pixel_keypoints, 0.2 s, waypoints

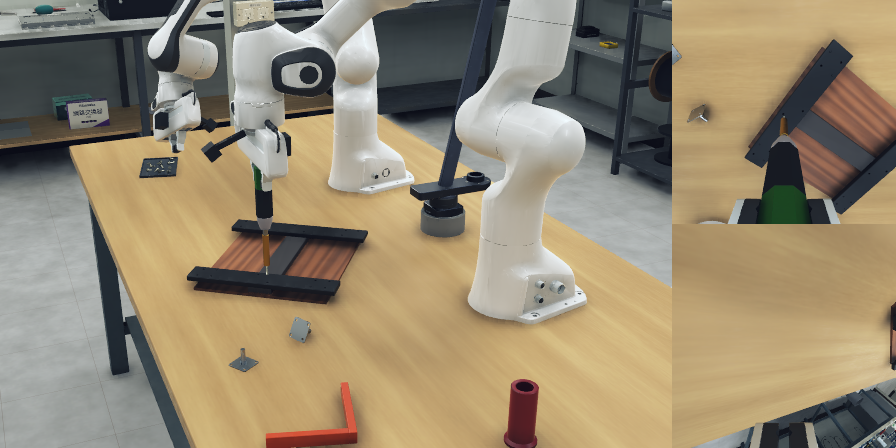R -395 -191 2195, 6 99 -15, 57 -15 -80, 7. L -136 -81 1621, 0 92 39, -38 -36 85, 30. Camera 789, -1 -92 -39

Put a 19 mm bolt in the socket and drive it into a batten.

R334314508332386514341384514 L423340501424431493428437508
